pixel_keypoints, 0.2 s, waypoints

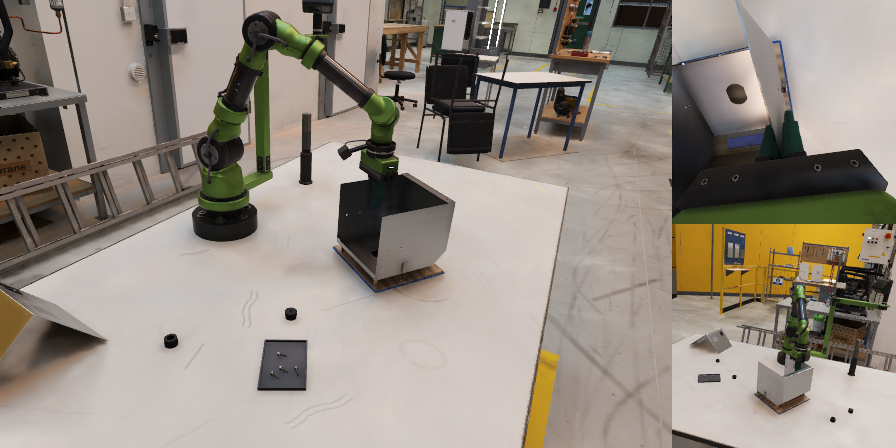R 95 -54 1096, -5 88 47, -46 -44 77, 5. Camera 563, 5 -89 -45

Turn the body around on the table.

R530394490529468491524465483
